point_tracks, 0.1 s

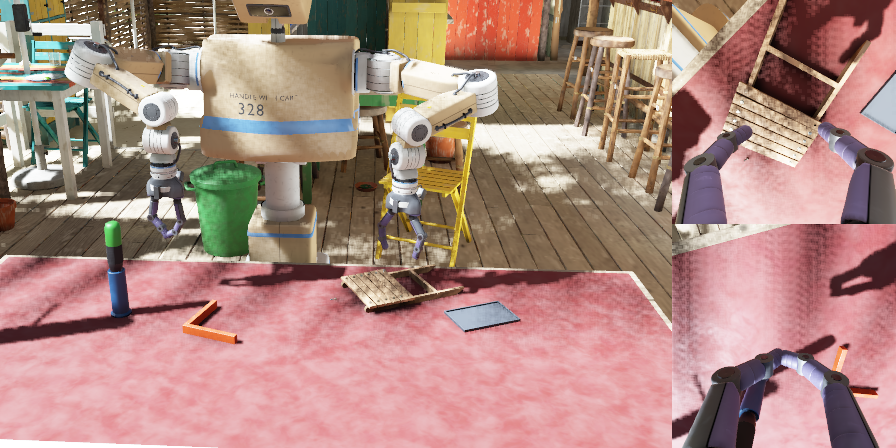R -406 24 1748, -1 93 37, 95 12 -27, 0, tips 0 -6 144, 0 1 142. L 157 59 1759, -4 93 37, 79 25 -56, 72, tips 0 45 147, 0 -43 148. Base. Camera 828, 0 -93 -37
0: (163.9, 185.9, 1.703)
1: (164.2, 232.2, 1.750)
2: (171.6, 233.2, 1.745)
3: (0.000, -0.006, 0.144)
4: (0.000, 0.001, 0.142)
10: (402.5, 200.9, 1.714)
11: (415.1, 252.2, 1.733)
12: (383.6, 242.0, 1.784)
13: (0.000, 0.045, 0.147)
14: (0.000, -0.043, 0.148)
base: (0.000, 0.000, 0.000)

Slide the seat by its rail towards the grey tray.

0: (163.9, 185.8, 1.703)
1: (164.2, 232.2, 1.750)
2: (171.5, 233.2, 1.745)
3: (0.000, 0.013, 0.132)
4: (0.000, -0.022, 0.127)
10: (409.4, 204.2, 1.729)
11: (425.4, 256.3, 1.738)
12: (390.0, 243.6, 1.809)
13: (0.000, 0.054, 0.145)
14: (0.000, -0.054, 0.146)
